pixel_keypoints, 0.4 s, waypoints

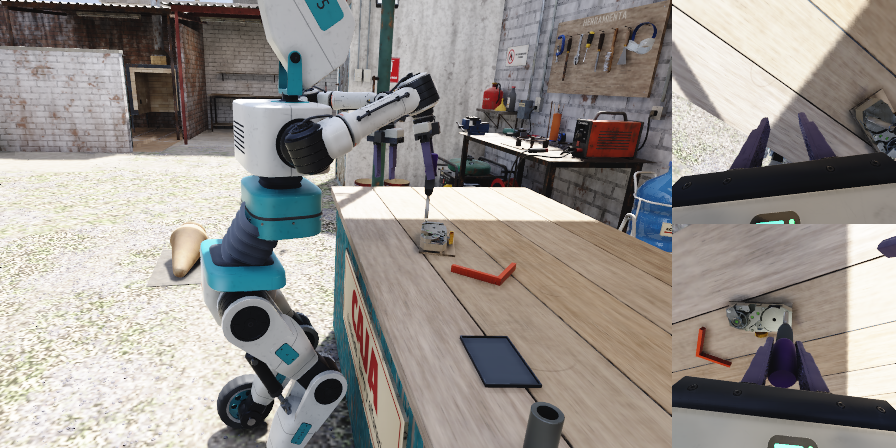R 305 -158 1396, 20 95 23, 34 -28 90, 36. L 176 -178 1583, 2 95 33, 75 20 -63, 50. Base. Camera 479, 3 -95 -31

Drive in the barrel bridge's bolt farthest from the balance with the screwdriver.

R588373502593431505595426499 L548376500 B500500500
